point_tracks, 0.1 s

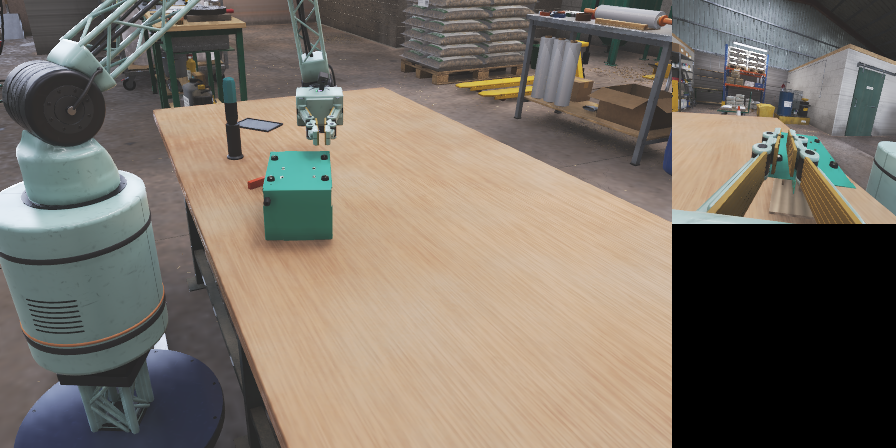R -32 -200 1180, 5 51 -86, -100 3 -4, 12. Base. Camera 538, 0 -89 -46
0: (319.3, 116.1, 1.283)
1: (327.8, 133.8, 1.181)
2: (313.3, 134.1, 1.180)
base: (0.000, 0.000, 0.000)

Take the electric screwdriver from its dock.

0: (310.6, 98.2, 1.284)
1: (319.0, 119.4, 1.189)
2: (304.7, 119.7, 1.187)
